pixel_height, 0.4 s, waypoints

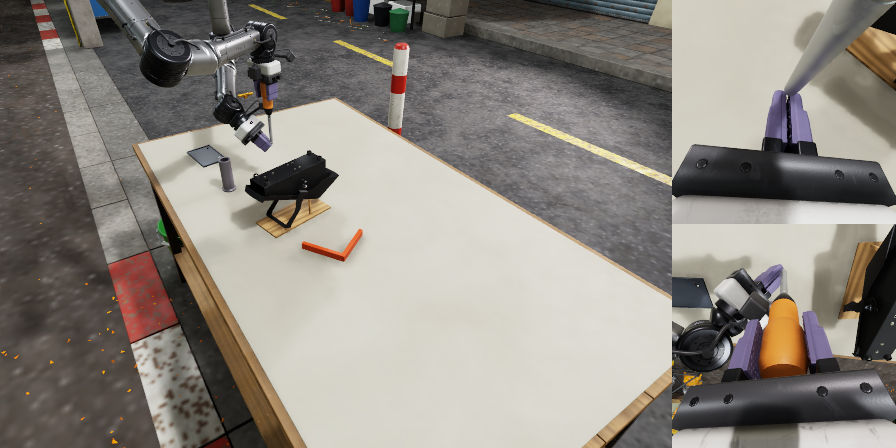R -217 484 1308, 0 100 1, 79 0 -62, 37. L -236 666 1315, 72 66 -21, -28 0 -96, 2. Base. Camera 788, 0 61 80, 100 0 0

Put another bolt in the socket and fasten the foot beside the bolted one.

R266093305500500500463 L265144124500489500498
